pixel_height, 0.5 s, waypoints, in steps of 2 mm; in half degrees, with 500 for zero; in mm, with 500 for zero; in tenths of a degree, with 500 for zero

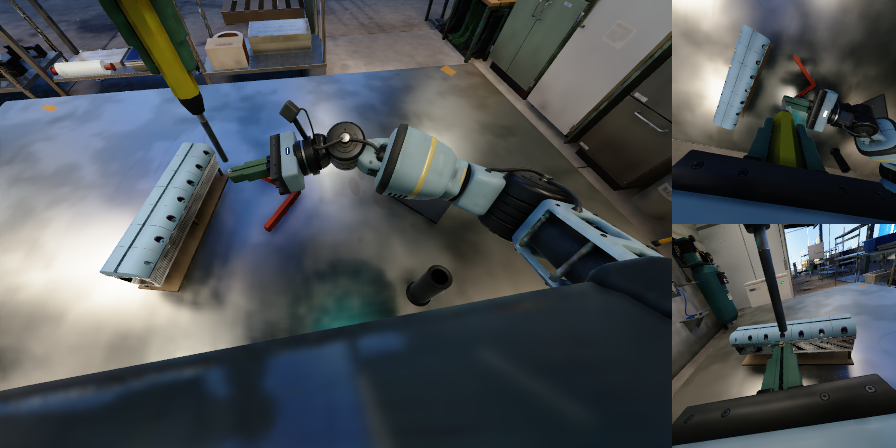R -185 312 298, -97 17 -16, -16 0 99, 2. L -198 125 307, 1 100 0, 99 -1 16, 30. Base. Camera 1210, 0 85 52, 100 0 0

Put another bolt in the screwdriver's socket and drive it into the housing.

R237173449500500500498 L174073535500500500471
